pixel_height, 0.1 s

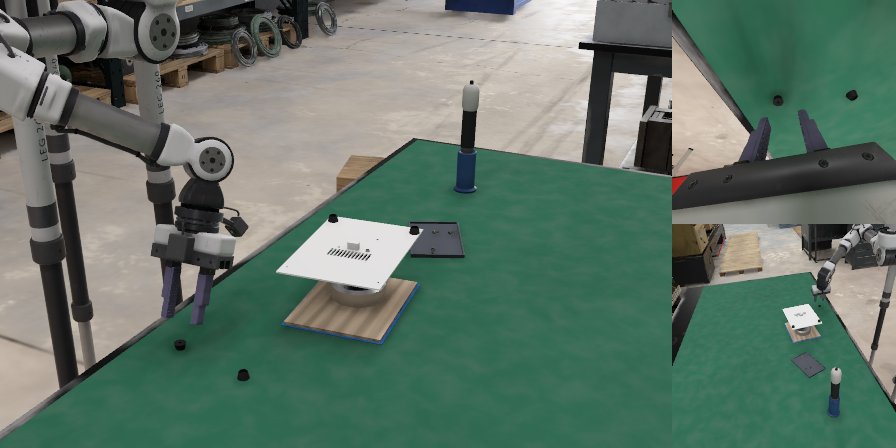R -226 612 1078, -17 91 -37, 91 0 -42, 40. Base. Camera 670, 0 40 92, 100 1 0

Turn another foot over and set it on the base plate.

R179319048498505502500 B500500500
